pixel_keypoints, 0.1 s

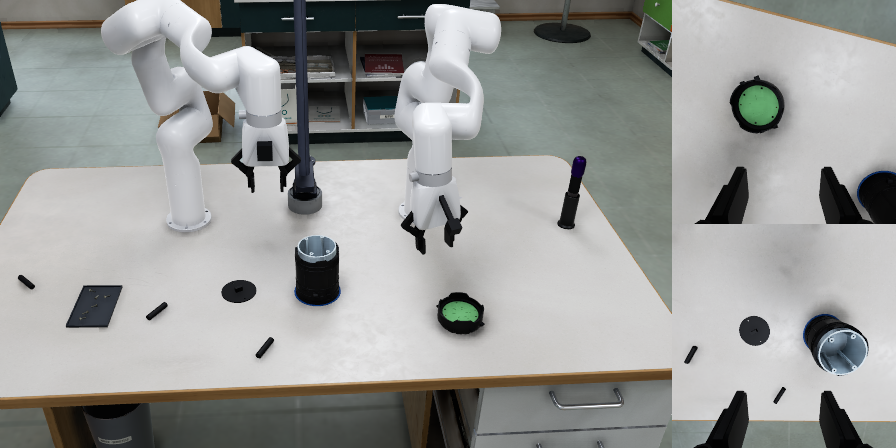R -154 -96 1603, -1 83 56, 100 -3 6, 58. L 216 34 1563, 9 86 50, -95 23 -23, 58. Camera 1119, 0 -83 -56

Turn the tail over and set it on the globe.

R433370502418443502453441502 L612478500598556499628540503
